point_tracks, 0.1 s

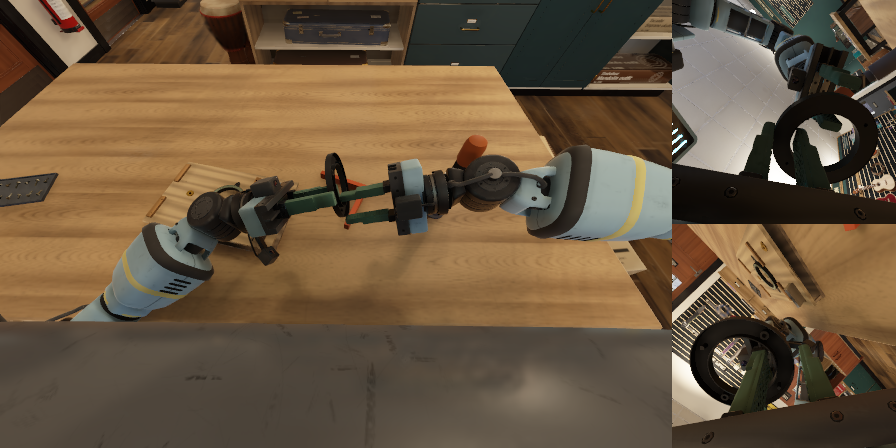R 24 -28 409, -95 14 27, 26 85 45, 33. L -10 -43 357, 95 -15 -28, 18 -47 86, 21. Base. Camera 490, 0 -51 -86
0: (421.9, 194.6, 0.376)
1: (345.5, 192.9, 0.397)
2: (352.5, 219.9, 0.420)
10: (260.0, 208.1, 0.390)
11: (330.7, 189.9, 0.375)
12: (325.2, 200.1, 0.339)
base: (0.000, 0.000, 0.000)

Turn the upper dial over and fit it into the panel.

0: (421.9, 194.8, 0.376)
1: (345.1, 191.6, 0.395)
2: (352.8, 221.2, 0.422)
10: (259.9, 208.1, 0.391)
11: (329.3, 192.4, 0.366)
12: (326.6, 197.3, 0.349)
